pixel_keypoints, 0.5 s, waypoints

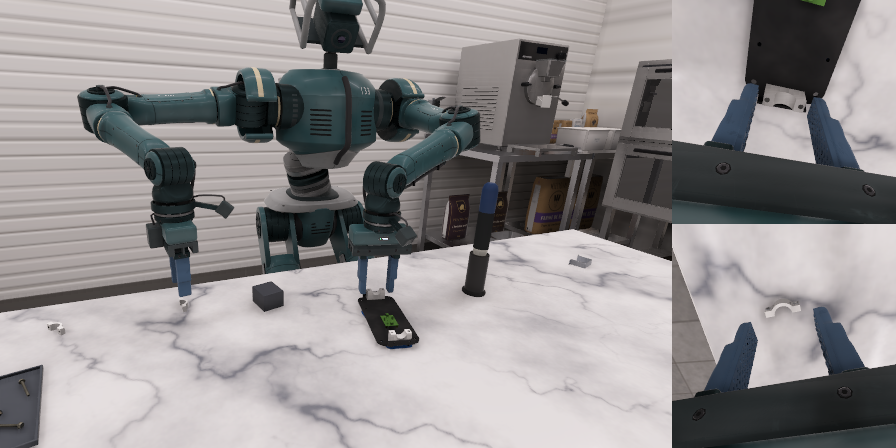R -279 105 687, -4 95 31, 53 28 -80, 50. L 78 120 742, -4 95 31, -98 2 -17, 44. Base. Camera 373, 4 -95 -31

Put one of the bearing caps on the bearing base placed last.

R339490500 L544474484 B500500500
